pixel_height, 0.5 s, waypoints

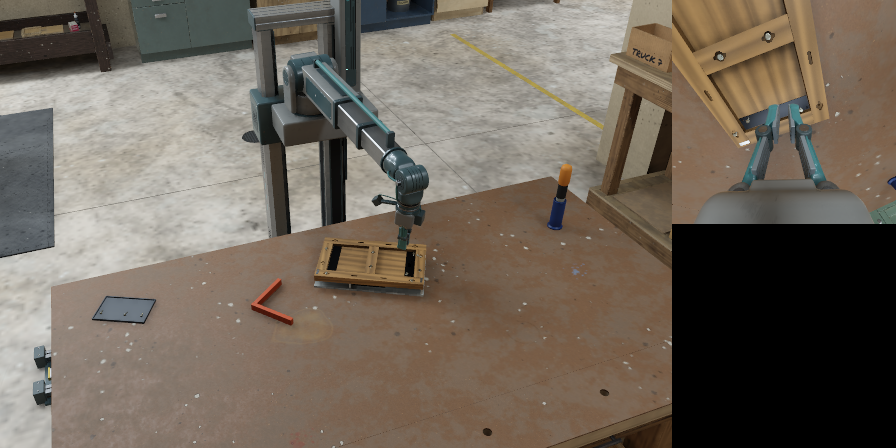R 175 1109 1524, -5 99 12, 42 -9 90, 11. Base. Camera 1209, -1 56 83, 100 2 0

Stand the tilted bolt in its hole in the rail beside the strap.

R413241097498460527500 B500500500
